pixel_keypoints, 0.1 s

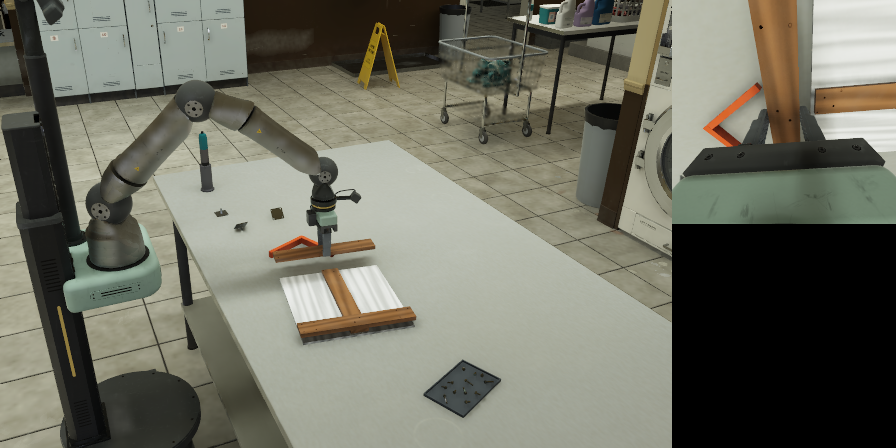R -32 64 1780, 0 89 45, 26 44 -86, 43. Base. Camera 919, 0 -89 -45

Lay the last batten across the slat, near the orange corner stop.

R487475499486527496490541501
